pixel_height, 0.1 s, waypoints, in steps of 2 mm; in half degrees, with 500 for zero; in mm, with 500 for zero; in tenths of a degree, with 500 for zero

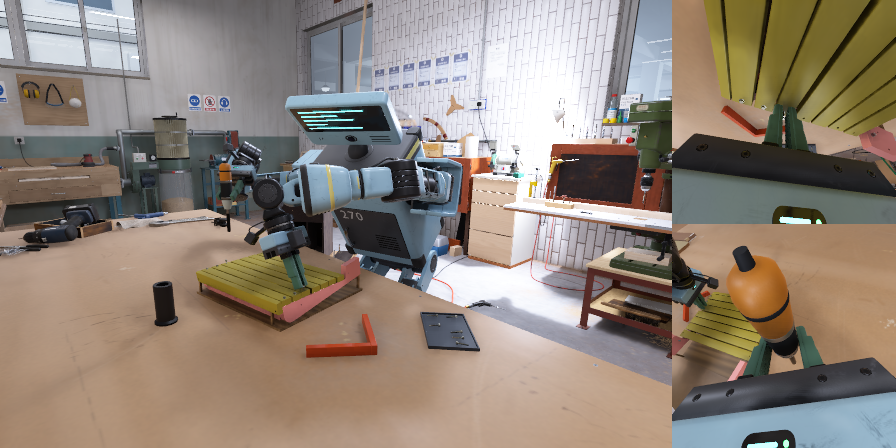R -335 167 1157, -17 56 -81, -98 0 21, 35. L -83 315 809, 33 91 -24, 56 2 83, 6. Base. Camera 1153, 0 22 98, 100 0 0

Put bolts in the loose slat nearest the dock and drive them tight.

R226194493500500500465 L299281419499499501494 B499500500
